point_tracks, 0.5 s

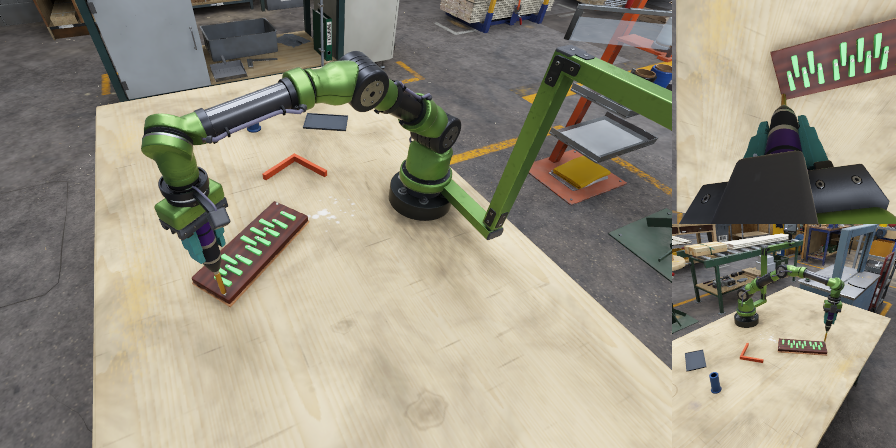R -227 40 644, -2 70 72, 56 -59 58, 37. Camera 1430, 1 -70 -72
0: (187.9, 194.2, 0.558)
1: (193.6, 255.7, 0.627)
2: (218.4, 235.6, 0.660)

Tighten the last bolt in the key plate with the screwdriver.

0: (188.3, 195.7, 0.560)
1: (196.3, 254.9, 0.632)
2: (216.5, 238.5, 0.659)
